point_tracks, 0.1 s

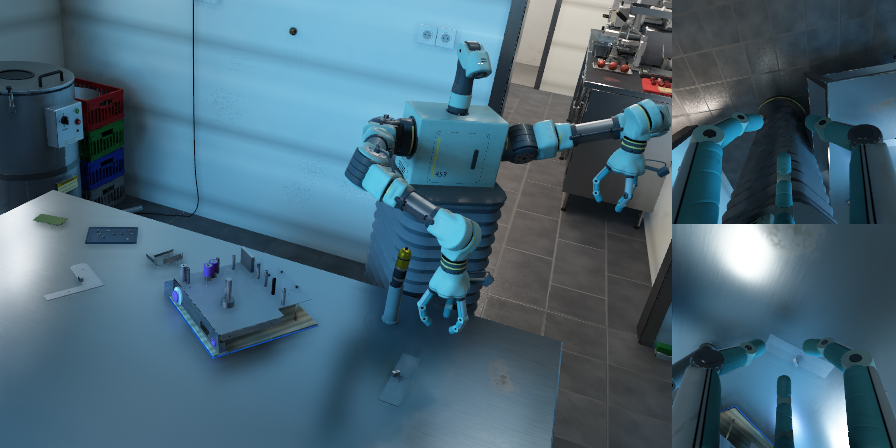R 254 228 1541, -7 87 49, -42 42 -80, 50, tips 0 -33 147, 28 16 146, -29 17 146. L 753 -61 1760, -11 88 46, -1 46 -89, 55, tips 0 36 146, 31 -18 147, -31 -18 147. Base. Camera 1025, 11 -88 -46
0: (449.9, 277.3, 1.483)
1: (446.2, 311.5, 1.569)
2: (437.7, 327.4, 1.513)
3: (0.000, -0.033, 0.147)
4: (0.028, 0.016, 0.146)
5: (-0.029, 0.017, 0.146)
10: (627.3, 159.2, 1.705)
11: (618.3, 206.4, 1.726)
12: (608.1, 194.4, 1.793)
13: (0.000, 0.036, 0.146)
14: (0.031, -0.018, 0.147)
15: (-0.031, -0.018, 0.147)
base: (0.000, 0.000, 0.000)

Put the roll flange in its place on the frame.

0: (450.4, 278.2, 1.482)
1: (446.7, 312.4, 1.569)
2: (438.2, 328.2, 1.513)
4: (0.028, 0.017, 0.146)
10: (627.8, 160.1, 1.704)
11: (618.8, 207.3, 1.725)
12: (608.4, 195.2, 1.792)
14: (0.031, -0.018, 0.146)
base: (-0.001, -0.002, -0.001)
